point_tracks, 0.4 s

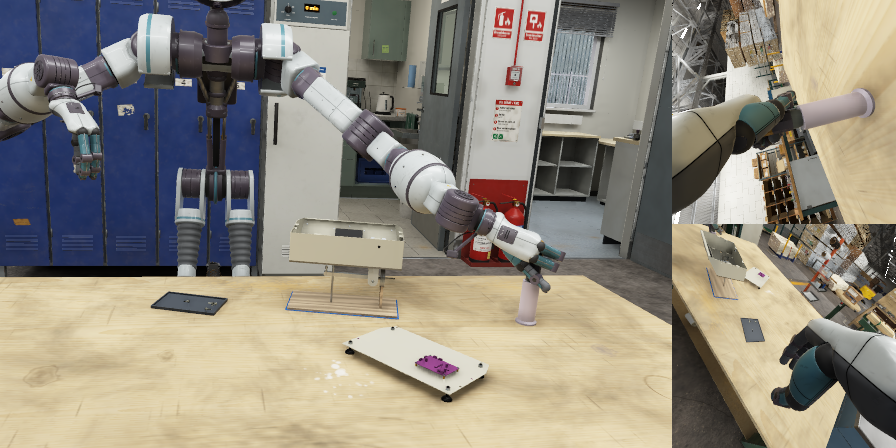R -608 -132 1454, -6 97 24, 64 22 -74, 47, tips 21 24 153, 30 91 155, 6 92 154. L 504 87 1412, 81 35 48, -44 -19 88, 0, tips 84 -118 98, 32 -63 105, 7 -63 93. Base. Camera 532, 6 -97 -24
0: (81.7, 118.4, 1.426)
1: (79.2, 166.5, 1.479)
2: (88.4, 170.7, 1.430)
3: (0.021, 0.024, 0.153)
4: (0.030, 0.091, 0.155)
5: (0.006, 0.092, 0.154)
10: (515.6, 243.3, 1.354)
11: (546.3, 259.2, 1.421)
12: (552.7, 261.3, 1.403)
13: (0.084, -0.118, 0.098)
14: (0.032, -0.063, 0.105)
15: (0.007, -0.063, 0.093)
base: (0.000, 0.000, 0.000)

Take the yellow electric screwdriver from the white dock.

0: (81.7, 118.4, 1.425)
1: (79.2, 166.5, 1.478)
2: (88.4, 170.7, 1.429)
4: (0.030, 0.090, 0.155)
10: (515.5, 243.8, 1.355)
11: (546.2, 259.4, 1.421)
12: (552.6, 261.5, 1.404)
13: (0.083, -0.117, 0.099)
14: (0.032, -0.061, 0.101)
15: (0.007, -0.062, 0.088)
